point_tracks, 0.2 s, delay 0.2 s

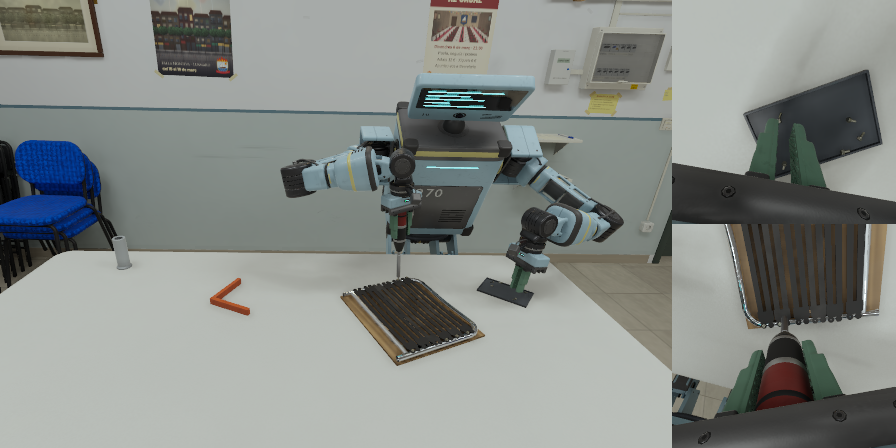R 190 24 1138, 4 92 40, -86 23 -45, 37. L 545 187 1163, -13 93 35, -33 -37 87, 13. Base. Camera 654, 2 -92 -38
0: (400.6, 192.7, 1.090)
1: (407.0, 228.9, 1.151)
2: (391.8, 233.6, 1.126)
10: (528.6, 249.3, 1.121)
11: (512.2, 282.5, 1.178)
12: (520.3, 288.2, 1.149)
base: (0.000, 0.000, 0.000)

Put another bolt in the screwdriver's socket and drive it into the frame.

0: (396.8, 192.4, 1.104)
1: (400.0, 229.7, 1.159)
2: (386.5, 232.0, 1.141)
10: (531.9, 250.7, 1.121)
11: (518.8, 283.5, 1.181)
12: (527.2, 289.2, 1.152)
